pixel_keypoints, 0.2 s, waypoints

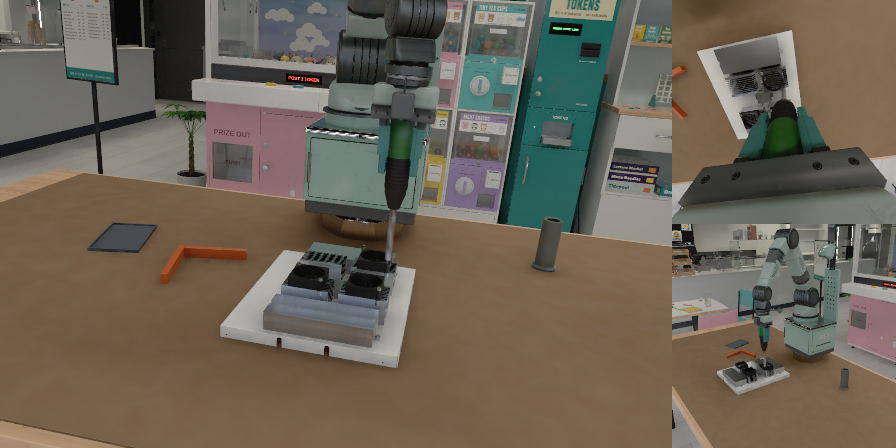R 97 -90 846, -7 94 33, 98 13 -17, 37. Camera 428, 7 -94 -33

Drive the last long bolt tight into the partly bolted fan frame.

R569297501554413497567415504
